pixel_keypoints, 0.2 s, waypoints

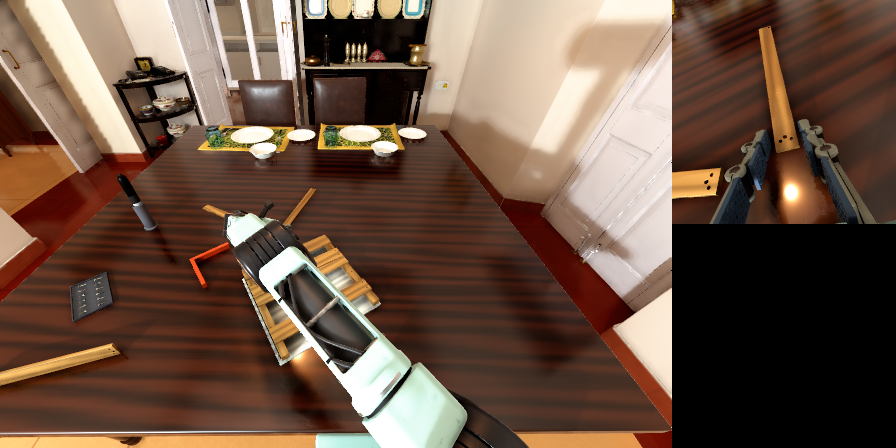R -208 10 1006, 26 1 97, 94 22 -25, 39. Base. Camera 690, 0 -76 -66

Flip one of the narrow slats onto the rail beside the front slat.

R429503502438500503453506501 B500500500
